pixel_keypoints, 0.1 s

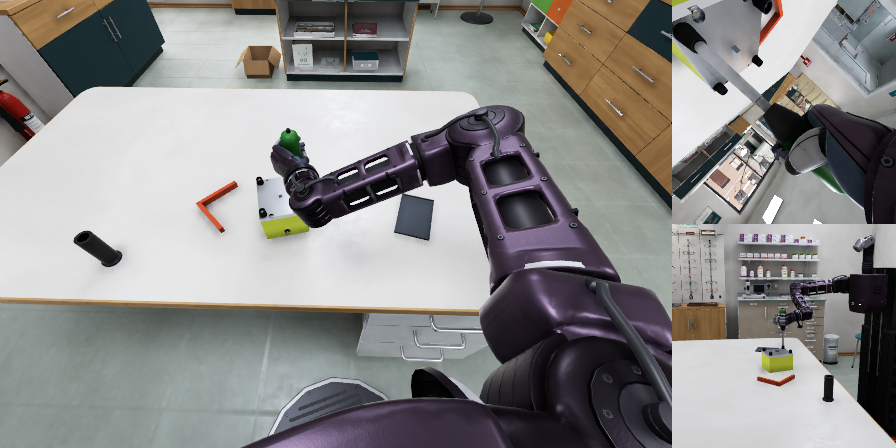R -81 -165 601, 28 -72 63, -96 -15 25, 0, tips 12 35 101, 18 37 104, 4 31 102, -10 38 102, -24 40 91. Base. Head -18 54. Camera 1392, 0 -59 -81

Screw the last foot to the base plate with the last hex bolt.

R441437496468387497459386497t505530483i496471477m501494495r500501500l499497499 B500500500
